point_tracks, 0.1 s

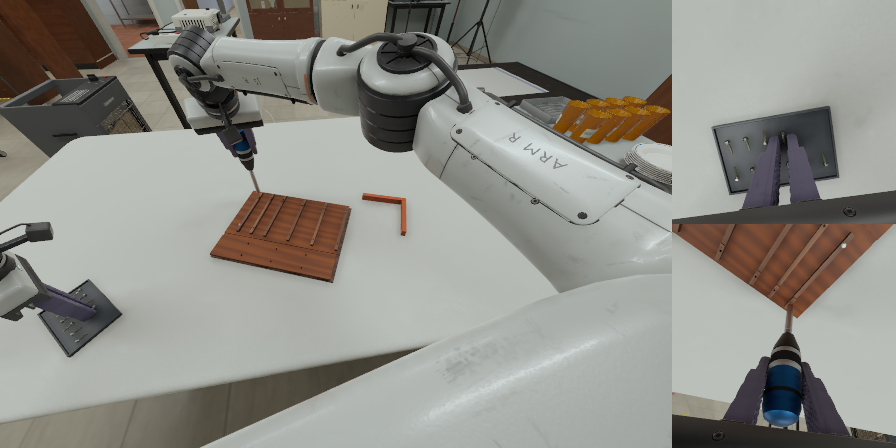R -236 -191 575, -15 18 97, -96 23 -19, 37. L -530 183 469, 0 64 77, 83 43 -36, 10. Base. Head -20 50. Camera 492, 0 -64 -77
0: (228.6, 119.3, 0.458)
1: (254.6, 146.8, 0.580)
2: (231.5, 150.5, 0.569)
10: (19.7, 286.3, 0.376)
11: (85.0, 314.5, 0.463)
12: (78.8, 306.3, 0.474)
base: (0.000, 0.000, 0.000)
head: (-0.348, 0.874)

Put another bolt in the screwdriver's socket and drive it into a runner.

0: (227.6, 119.9, 0.457)
1: (251.9, 147.6, 0.578)
2: (232.8, 150.7, 0.570)
10: (20.5, 287.0, 0.377)
11: (84.7, 314.1, 0.465)
12: (79.9, 307.8, 0.474)
